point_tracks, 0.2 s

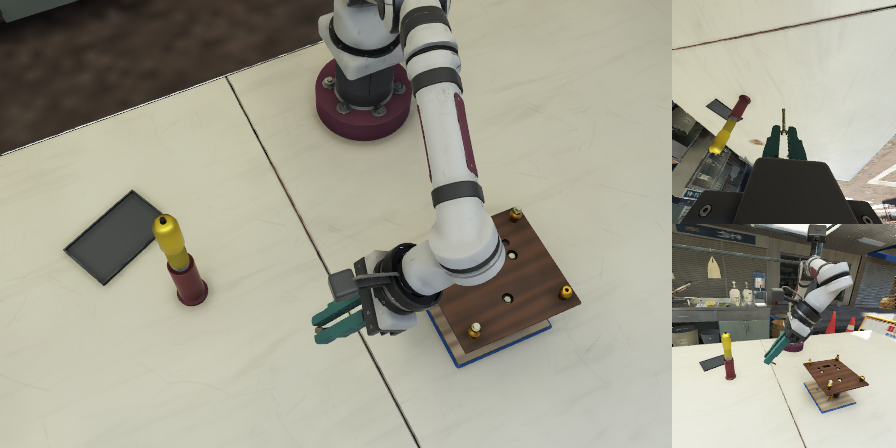R -14 121 826, -55 41 72, 18 91 -39, 10. Camera 1005, 0 -49 -87
0: (385.4, 291.3, 0.740)
1: (321.2, 314.3, 0.832)
2: (325.6, 339.3, 0.821)

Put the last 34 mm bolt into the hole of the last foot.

0: (439.9, 280.0, 0.745)
1: (365.9, 316.0, 0.826)
2: (371.1, 332.1, 0.818)
